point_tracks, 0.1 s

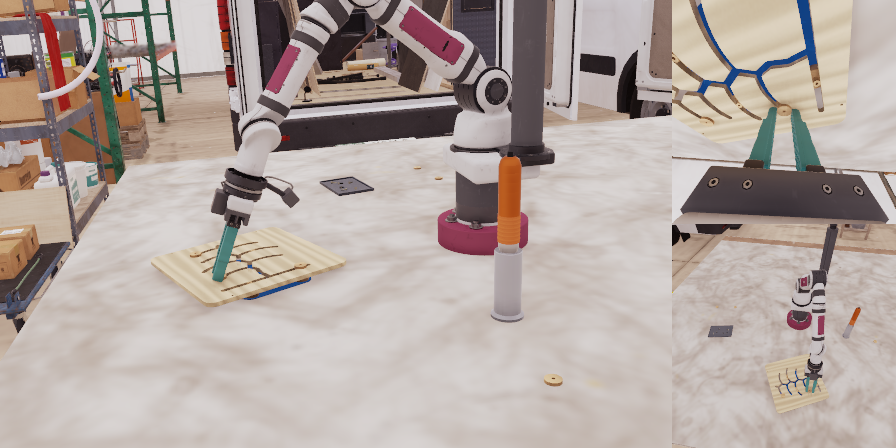R -197 78 1112, -31 92 23, 18 29 -94, 21. Camera 443, -6 -95 -31
0: (237.5, 203.1, 1.085)
1: (217.7, 265.4, 1.131)
2: (218.0, 274.1, 1.093)

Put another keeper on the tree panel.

0: (238.3, 203.1, 1.085)
1: (218.6, 265.8, 1.129)
2: (218.8, 273.5, 1.095)
